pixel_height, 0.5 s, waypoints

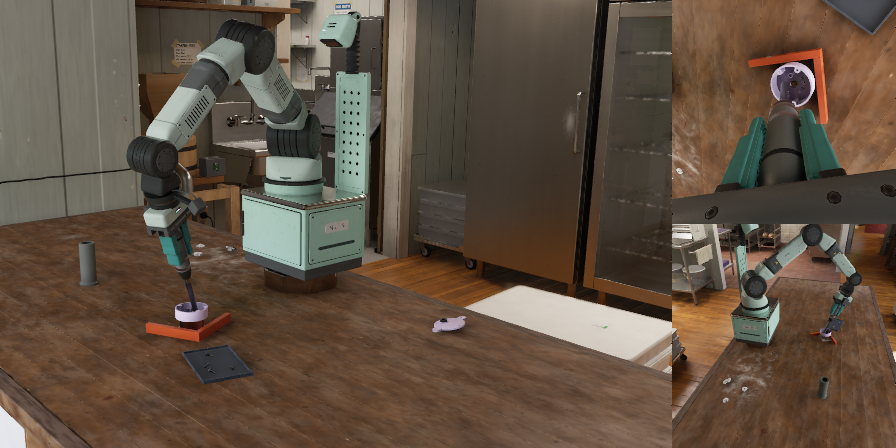R -314 415 1491, 14 94 32, -35 34 -87, 31. Camera 597, 0 23 97, 100 -1 0

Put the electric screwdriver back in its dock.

R183233219485500507469
